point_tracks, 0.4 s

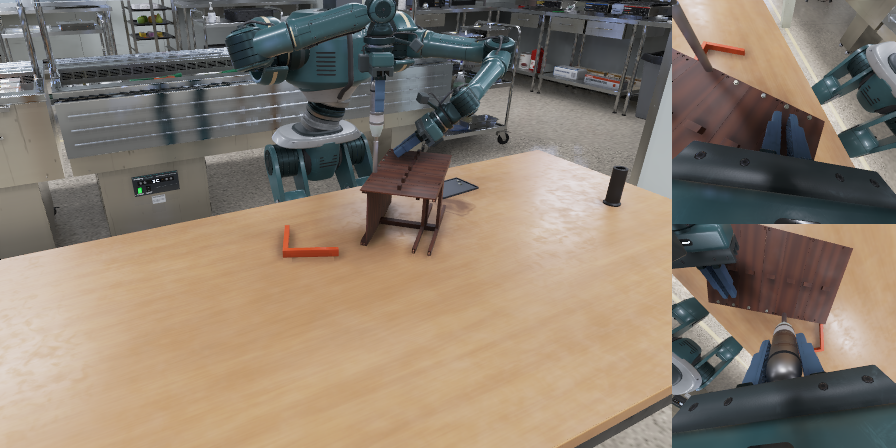R 97 -281 1212, 1 89 45, 11 44 -89, 34. L 170 -197 1390, -77 55 32, 5 -45 89, 9. Base. Camera 621, 0 -89 -45
0: (377.9, 49.9, 1.159)
1: (374.5, 100.6, 1.236)
2: (378.6, 106.1, 1.188)
10: (435.2, 122.5, 1.352)
11: (397.7, 148.2, 1.403)
12: (398.4, 151.7, 1.377)
base: (0.000, 0.000, 0.000)

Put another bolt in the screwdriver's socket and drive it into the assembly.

0: (375.8, 41.4, 1.151)
1: (373.8, 94.5, 1.215)
2: (375.3, 96.4, 1.197)
10: (434.9, 123.7, 1.354)
11: (397.7, 149.5, 1.405)
12: (398.4, 153.1, 1.379)
